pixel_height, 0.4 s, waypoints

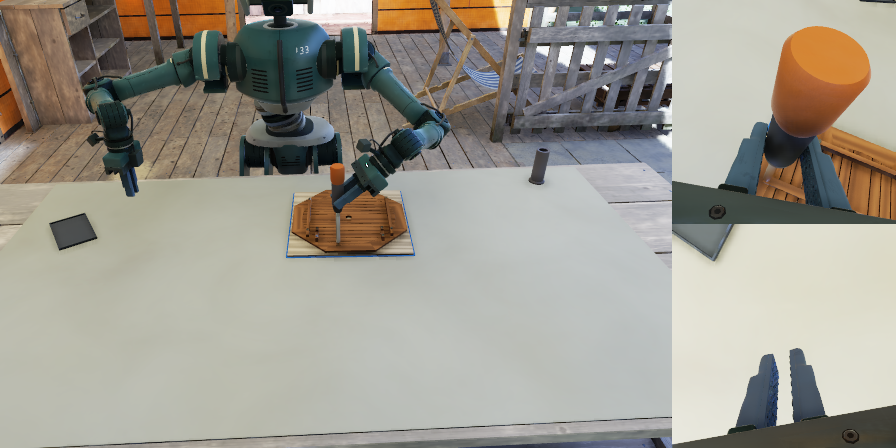R -550 673 1188, 0 100 0, 14 0 99, 12. L -4 642 1074, -78 60 -18, -22 1 98, 29. Base. Camera 793, -1 55 83, 100 1 0

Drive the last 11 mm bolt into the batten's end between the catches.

R131189120 L337199150500500500471 B500500500
